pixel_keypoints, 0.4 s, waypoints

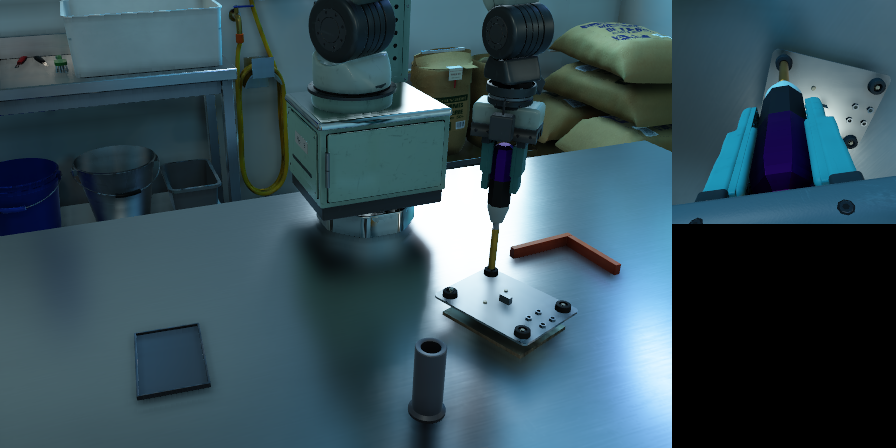R 250 -65 1041, 0 90 44, 90 19 -39, 32. Camera 1364, -1 -90 -44

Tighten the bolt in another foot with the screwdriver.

R670321498655433493668437505
